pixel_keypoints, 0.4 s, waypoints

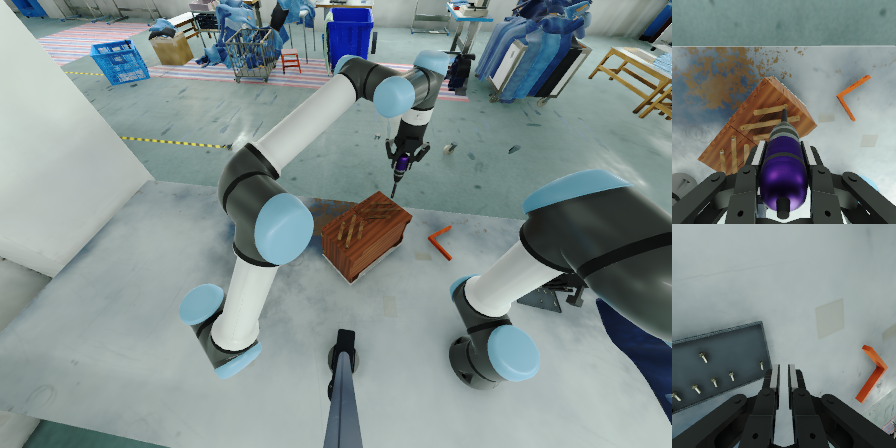R 707 211 792, -36 42 83, -84 -53 -10, 9. L 215 -198 733, -1 61 79, 99 12 -8, 36. Camera 856, 0 -60 -80

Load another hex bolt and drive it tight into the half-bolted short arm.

R741582532717602519706600527 L574357499572409499558407498
